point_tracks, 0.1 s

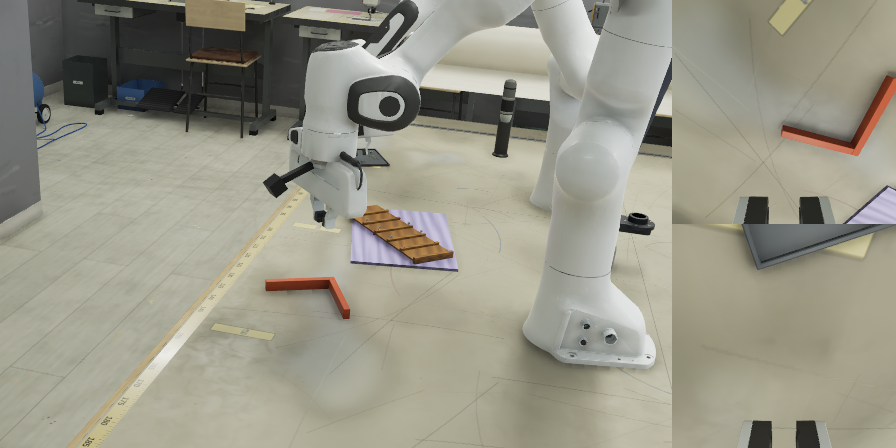R 63 -194 2200, 10 98 20, 99 -9 -6, 13. L -19 -11 1370, -7 93 37, -49 -36 80, 17. Camera 701, 7 -93 -37
0: (354.4, 104.5, 2.176)
1: (352.6, 150.5, 2.201)
2: (365.0, 149.3, 2.199)
10: (328.1, 146.6, 1.326)
11: (318.0, 212.6, 1.385)
12: (328.6, 220.4, 1.356)

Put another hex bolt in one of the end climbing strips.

0: (355.5, 100.3, 2.218)
1: (351.7, 144.7, 2.255)
2: (363.7, 144.3, 2.251)
10: (328.1, 146.6, 1.326)
11: (318.0, 212.7, 1.385)
12: (328.6, 220.4, 1.356)
